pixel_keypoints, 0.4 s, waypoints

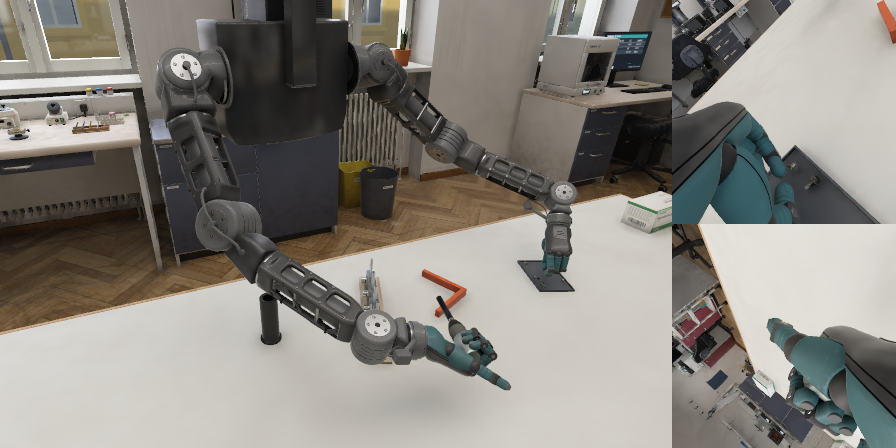R 285 191 733, 87 -48 -11, 49 82 30, 0, tips 65 95 80, 22 33 66, 5 31 60, -11 31 64. L 577 139 1181, -5 94 35, 26 -33 91, 0, tips 18 -35 106, 18 -58 108, 6 -43 74, -10 -40 66. Base. Camera 685, 1 -89 -46

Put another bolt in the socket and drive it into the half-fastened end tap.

R602711499663658499667671499t498501500i500503496m500504498r499503496 L710523505700579507700583514t500500500i500500500m500500500r500500500 B500500500
